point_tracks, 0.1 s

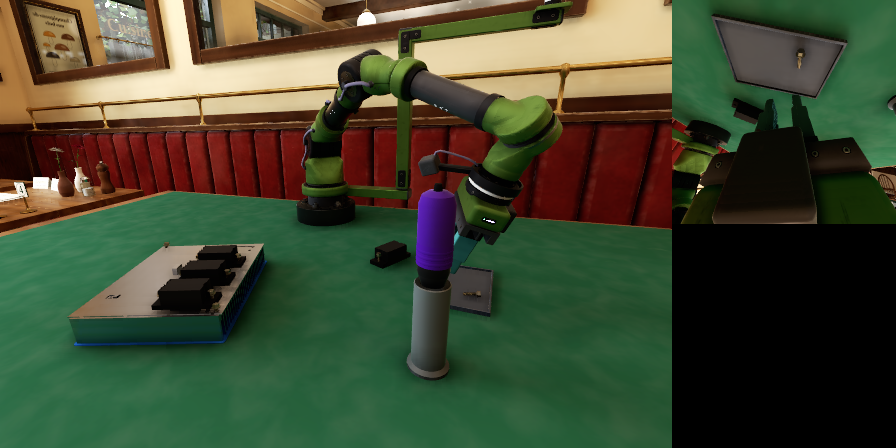R 178 54 527, -25 78 57, -16 55 -82, 24. Camera 283, -4 -95 -31
0: (485.0, 193.9, 0.458)
1: (445.3, 248.4, 0.545)
2: (448.5, 265.7, 0.509)

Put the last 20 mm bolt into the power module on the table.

0: (515.8, 201.3, 0.455)
1: (464.3, 256.9, 0.533)
2: (465.7, 271.3, 0.496)
